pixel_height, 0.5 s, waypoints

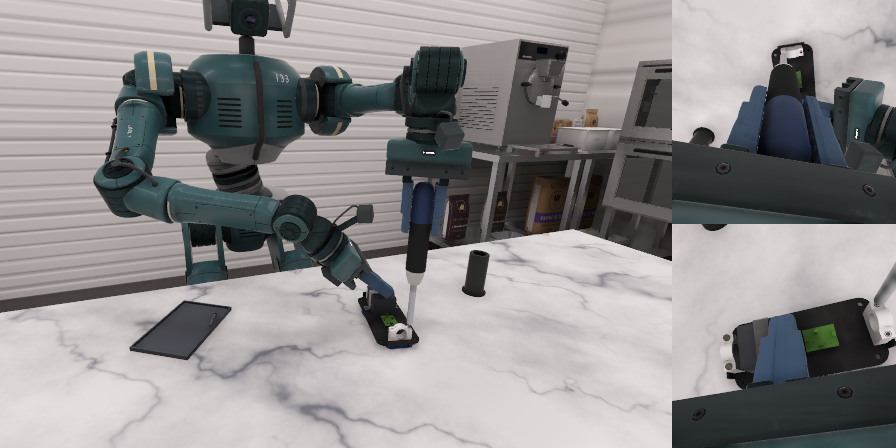R 99 316 610, 76 64 12, 15 0 -99, 0. L 130 168 531, 0 100 -3, -98 0 20, 31. Base. Camera 373, 1 31 95, 100 -4 0

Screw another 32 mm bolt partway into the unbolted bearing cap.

R384288058500501500500 L419228199500500500470 B500500500
